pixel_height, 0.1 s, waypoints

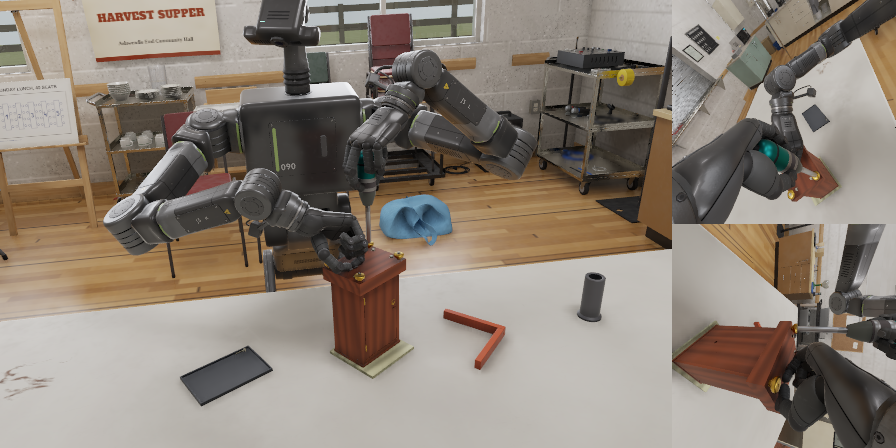R 11 459 842, 48 71 -52, 74 0 67, 0, tips 17 39 106, 19 56 107, 6 43 73, -10 41 64, -21 39 59. L 42 323 941, -4 100 -3, 79 5 61, 27, tips 16 -28 123, 24 -69 125, 6 -70 125, -10 -40 60, -21 -40 54. Base. Camera 654, -2 40 92, 100 5 0

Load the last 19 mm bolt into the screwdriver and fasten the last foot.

R354273189499500501500t500499501i500501501m500500500r500500499l500500500 L366181330500501500485t502474491i499513497m500516495r500499497l500500498 B500500500
